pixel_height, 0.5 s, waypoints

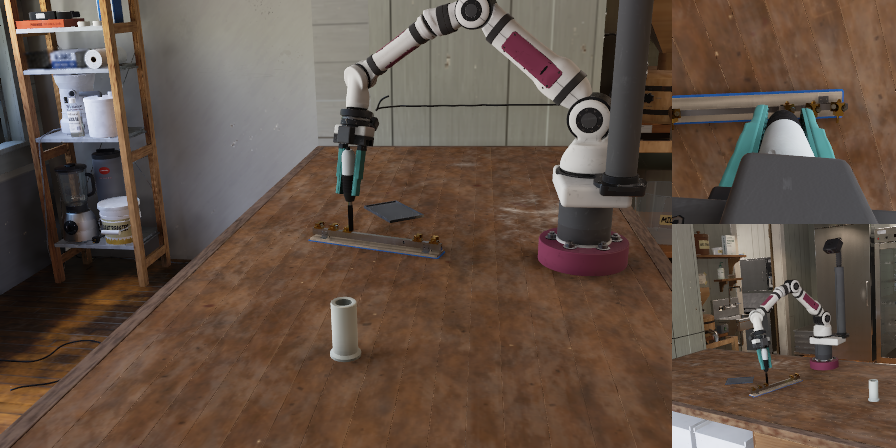R 10 390 1445, -15 96 -22, -81 1 58, 30. Camera 516, -1 31 95, 100 4 0

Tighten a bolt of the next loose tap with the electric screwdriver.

R347188127501494500470
